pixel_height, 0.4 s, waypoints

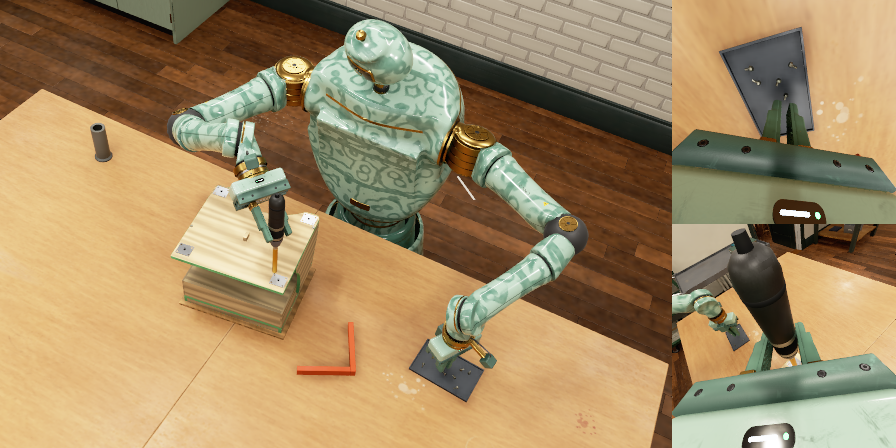R -25 1095 927, 43 45 -78, -87 0 -49, 31. L 363 1410 831, -2 100 3, -86 0 -52, 9. Camera 1442, 6 75 66, 100 -8 0

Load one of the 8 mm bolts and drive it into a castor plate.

R276233342500500500491 L443363033500500500501
